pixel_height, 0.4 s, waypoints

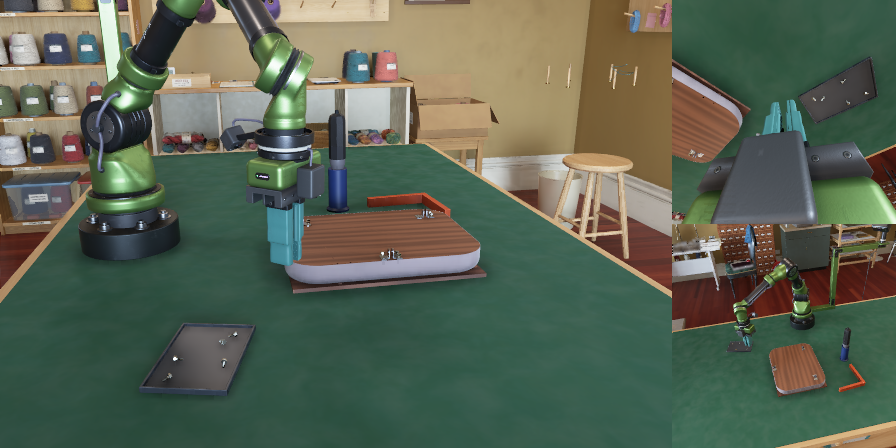R -66 271 710, -3 100 2, -45 0 -89, 10. Camera 375, 0 32 95, 100 1 0

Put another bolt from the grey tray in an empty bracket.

R189324048498484497500
